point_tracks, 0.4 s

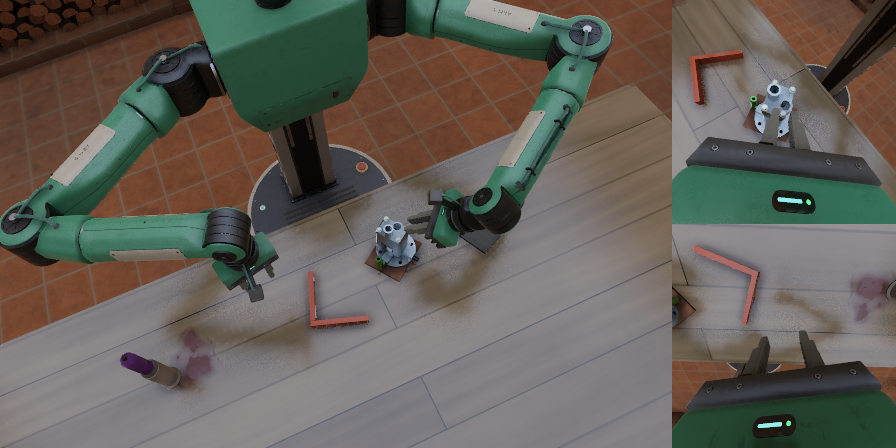R -160 114 971, 10 46 88, -81 55 -20, 44. L 166 2 1028, -60 14 79, 34 -85 40, 15. Camera 1062, -9 -46 -88
0: (241.4, 254.8, 0.865)
1: (270.4, 269.5, 0.977)
2: (244.1, 287.2, 0.965)
10: (455.4, 215.6, 0.934)
11: (413.5, 217.1, 1.035)
12: (409.1, 230.6, 1.021)

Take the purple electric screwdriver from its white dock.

0: (212.6, 242.2, 0.790)
1: (249.2, 263.1, 0.899)
2: (219.8, 281.5, 0.887)
10: (492.4, 214.2, 0.898)
11: (445.2, 215.9, 1.000)
12: (441.1, 229.9, 0.986)
